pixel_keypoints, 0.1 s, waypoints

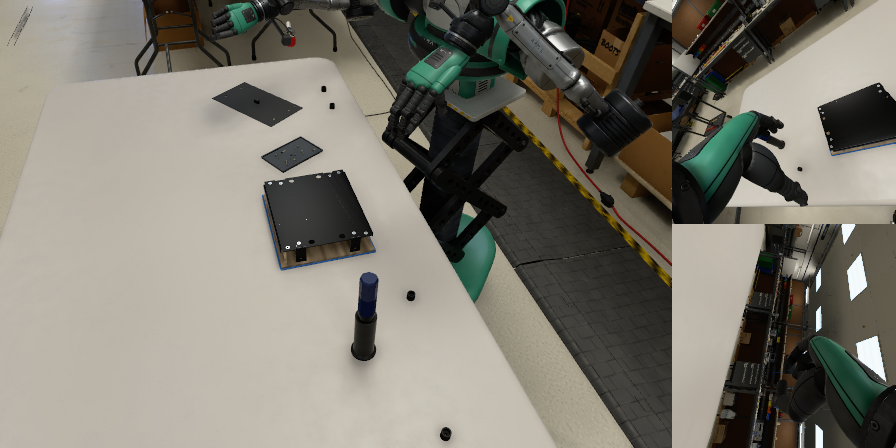R -340 -509 1362, -91 29 28, -12 46 -88, 6, tips 18 32 106, 18 63 108, 6 43 74, -9 40 66, -21 39 60. L 151 -193 910, -1 73 68, 85 -35 39, 96, tips 15 12 123, 21 -106 124, 4 -106 125, -13 -107 122, -28 -104 102. Base. Camera 819, 1 -73 -68

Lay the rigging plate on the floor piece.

R412196546400245575393248573t500500500i500500500m500500499r500500500l500500500 L589248500
